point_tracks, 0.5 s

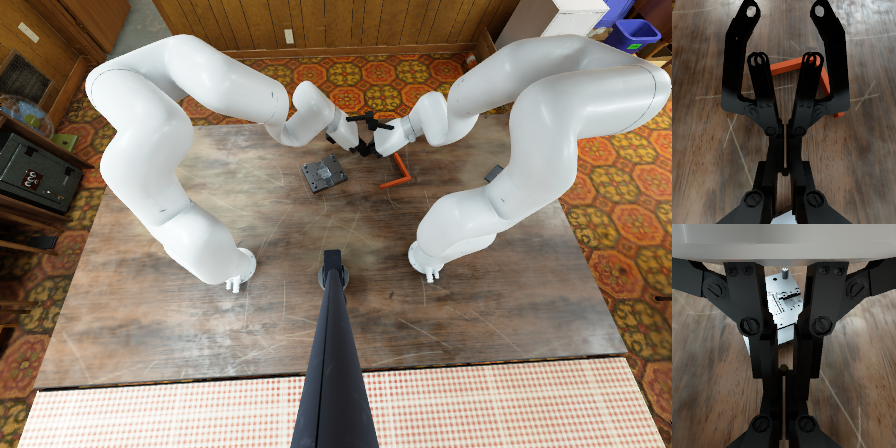R 114 -268 823, -76 27 59, -5 -93 37, 2. L 84 -279 794, 64 25 73, 5 93 -36, 11. Camera 782, 0 -36 -93
0: (396.2, 133.4, 0.753)
1: (366.3, 152.3, 0.819)
2: (365.7, 147.5, 0.827)
10: (337.2, 125.0, 0.707)
11: (359.0, 147.7, 0.788)
12: (358.2, 140.7, 0.799)

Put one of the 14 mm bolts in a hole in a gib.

0: (396.2, 133.4, 0.753)
1: (366.3, 152.1, 0.819)
2: (365.7, 147.7, 0.827)
10: (337.0, 126.0, 0.710)
11: (358.7, 148.4, 0.792)
12: (357.9, 141.5, 0.803)
